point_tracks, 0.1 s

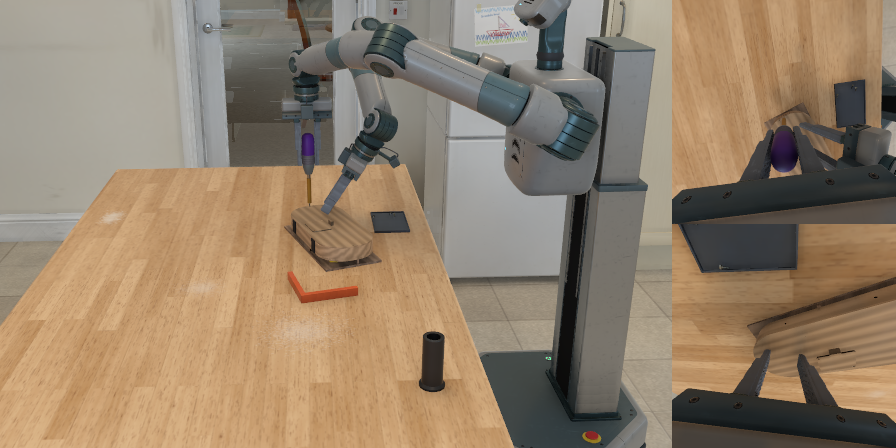R -20 -52 2135, -52 77 37, -13 36 -92, 50. L -74 -170 2143, 2 93 36, 100 -3 3, 34. Base. Camera 1562, -1 -93 -36
0: (351.0, 167.8, 2.090)
1: (329.2, 199.3, 2.167)
2: (325.4, 208.1, 2.102)
10: (306.1, 115.3, 2.100)
11: (317.5, 159.1, 2.144)
12: (297.2, 159.6, 2.142)
base: (0.000, 0.000, 0.000)

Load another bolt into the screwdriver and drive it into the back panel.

0: (350.9, 167.9, 2.090)
1: (329.1, 199.4, 2.167)
2: (325.4, 208.2, 2.102)
10: (307.5, 116.2, 2.099)
11: (316.8, 160.1, 2.142)
12: (300.2, 160.5, 2.141)
